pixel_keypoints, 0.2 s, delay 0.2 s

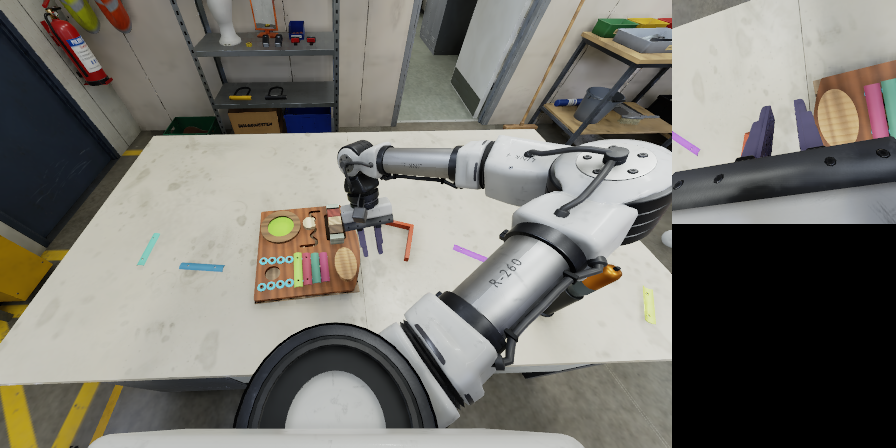R 89 63 609, 20 89 41, -98 20 6, 24. Base. Head 0 52. Camera 657, 0 -62 -79

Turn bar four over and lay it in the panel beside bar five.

R528469500544534500526539500 B499430500 E500500
